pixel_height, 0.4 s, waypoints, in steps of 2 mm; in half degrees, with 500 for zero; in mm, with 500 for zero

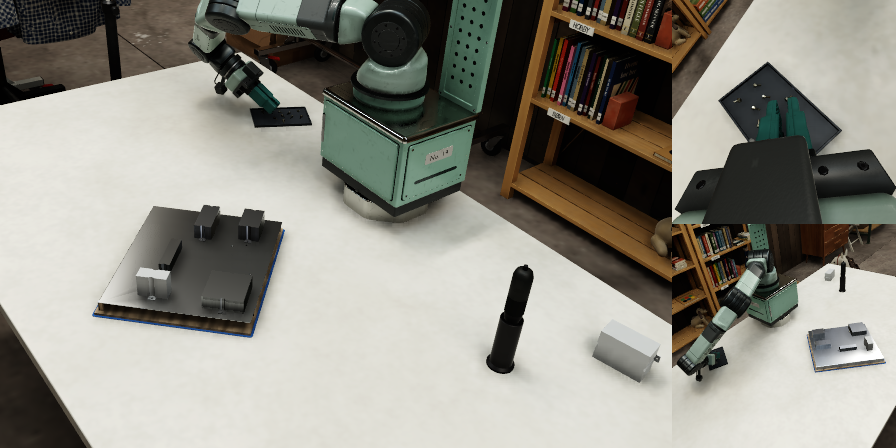R -102 887 1802, 77 57 -30, -36 0 -93, 10. Camera 1687, 4 57 82, 100 -7 0

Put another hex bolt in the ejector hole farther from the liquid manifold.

R273111392501500500500
